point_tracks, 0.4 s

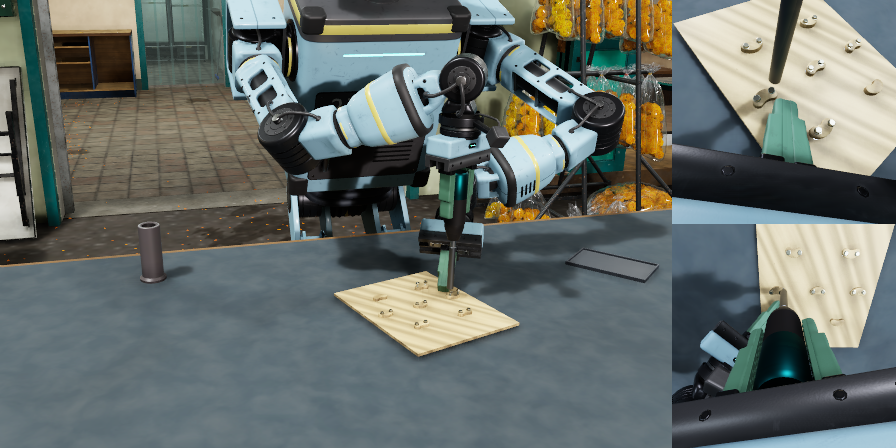R 193 -27 1133, -1 94 33, -72 22 -66, 35. L 188 103 1213, -22 80 -56, -96 -9 26, 0. Base. Camera 513, 0 -95 -32
0: (459.1, 133.6, 1.094)
1: (464.0, 203.1, 1.151)
2: (443.6, 210.0, 1.115)
10: (451.8, 227.0, 1.279)
11: (437.3, 281.8, 1.215)
12: (448.8, 283.1, 1.210)
base: (0.000, 0.000, 0.000)

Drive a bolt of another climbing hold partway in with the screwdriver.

0: (460.9, 131.9, 1.089)
1: (464.0, 202.4, 1.143)
2: (447.2, 208.1, 1.113)
10: (451.9, 229.3, 1.281)
11: (437.4, 284.7, 1.218)
12: (449.0, 286.0, 1.213)
